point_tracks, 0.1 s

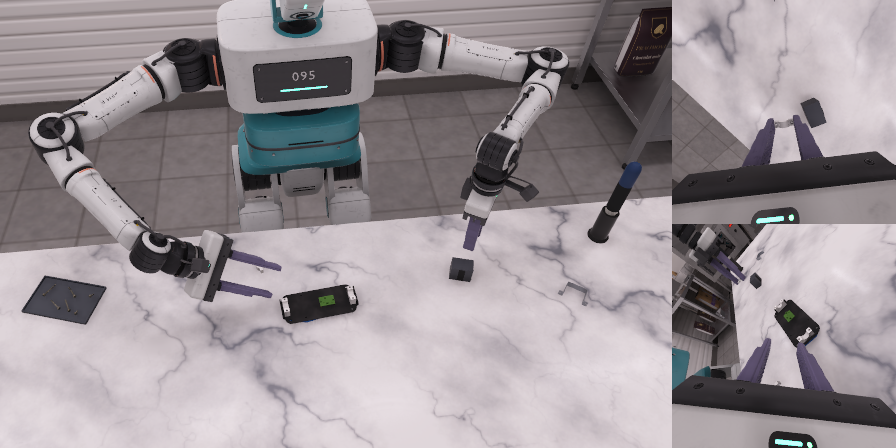R -139 117 1211, 78 25 57, -33 94 3, 48. L 305 31 1293, 0 65 76, -44 68 -58, 34. Base. Camera 1821, 0 -66 -76
0: (217.1, 267.0, 1.142)
1: (273.8, 263.7, 1.210)
2: (263.2, 294.3, 1.212)
10: (481.6, 200.1, 1.202)
11: (467.7, 245.3, 1.277)
12: (475.1, 228.3, 1.309)
base: (0.000, 0.000, 0.000)

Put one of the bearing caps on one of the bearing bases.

0: (217.7, 257.3, 1.145)
1: (274.1, 261.4, 1.212)
2: (256.0, 285.0, 1.230)
10: (460.4, 205.7, 1.186)
11: (449.5, 250.2, 1.263)
12: (453.7, 235.4, 1.290)
